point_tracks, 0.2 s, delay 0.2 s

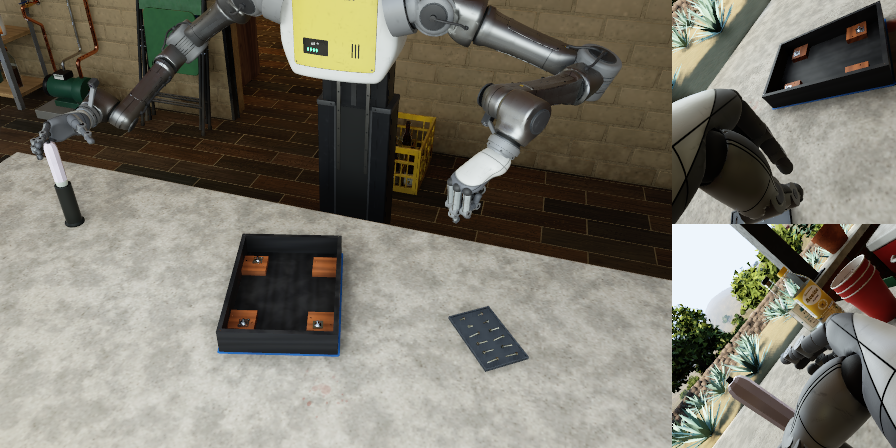R -675 -203 1412, 41 59 -70, -91 24 -33, 103, tips 9 -10 133, 25 107 136, 6 113 135, -11 113 131. L 260 -20 1173, 0 81 59, 85 -31 42, 4, tips 16 -36 134, 17 -65 135, 7 -47 80, -11 -43 71. Base. Camera 863, 0 -81 -59
0: (59.5, 118.8, 1.496)
1: (89.2, 136.4, 1.433)
2: (36.0, 146.1, 1.391)
3: (0.009, -0.010, 0.133)
4: (0.025, 0.107, 0.136)
5: (0.006, 0.113, 0.135)
6: (-0.011, 0.113, 0.131)
10: (469.3, 162.8, 1.102)
11: (465.3, 211.7, 1.178)
12: (456.6, 215.1, 1.168)
13: (0.016, -0.036, 0.134)
14: (0.017, -0.065, 0.135)
15: (0.007, -0.047, 0.080)
16: (-0.011, -0.043, 0.071)
base: (0.000, 0.000, 0.000)

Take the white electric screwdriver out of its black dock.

0: (57.0, 123.6, 1.497)
1: (84.2, 139.9, 1.427)
2: (30.6, 148.7, 1.389)
4: (0.025, 0.112, 0.135)
5: (0.006, 0.112, 0.135)
10: (469.6, 163.0, 1.102)
11: (465.5, 211.9, 1.177)
12: (456.8, 215.3, 1.168)
14: (0.017, -0.064, 0.136)
